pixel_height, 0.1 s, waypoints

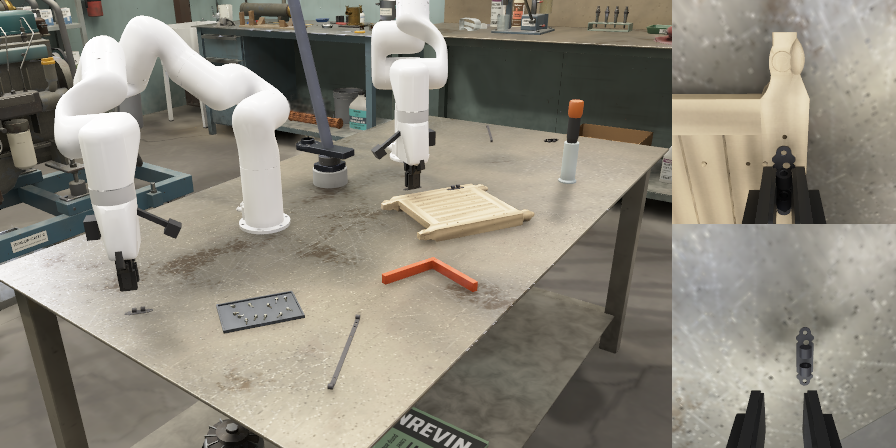R -403 523 1015, 0 100 0, 20 0 -98, 22. L 177 516 1488, 1 100 0, -35 0 94, 9. Camera 596, -1 39 92, 100 3 0

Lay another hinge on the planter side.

R127273073500499500500 L412178077500500500491
